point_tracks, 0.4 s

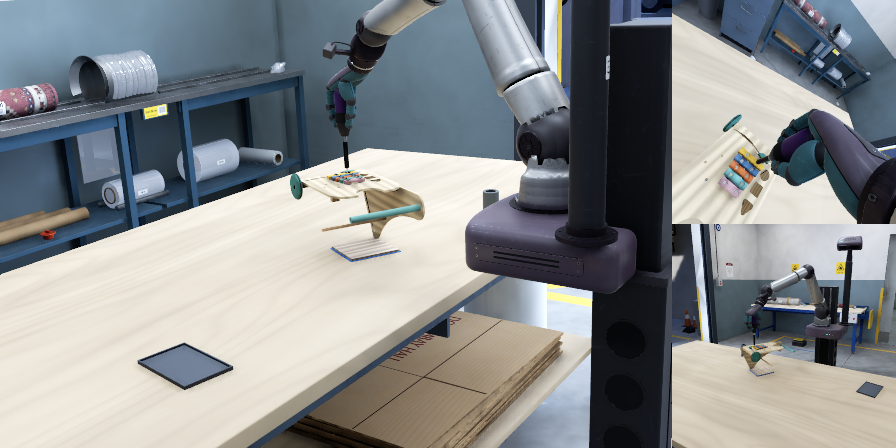R 15 -232 1932, 5 96 28, -58 -19 79, 26, tips 15 25 124, 21 66 126, 4 66 125, -13 59 122, -28 61 109. Base. Camera 622, -6 -96 -28
0: (338.9, 66.9, 1.899)
1: (347.7, 121.4, 1.914)
2: (335.8, 119.4, 1.950)
3: (0.015, 0.025, 0.124)
4: (0.021, 0.066, 0.126)
5: (0.004, 0.066, 0.125)
6: (-0.013, 0.059, 0.122)
7: (-0.028, 0.061, 0.109)
base: (0.000, 0.000, 0.000)

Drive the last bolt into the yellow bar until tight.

0: (339.2, 67.5, 1.899)
1: (346.0, 121.7, 1.920)
2: (338.1, 120.4, 1.944)
3: (0.019, 0.061, 0.110)
4: (0.020, 0.044, 0.118)
5: (0.005, 0.054, 0.121)
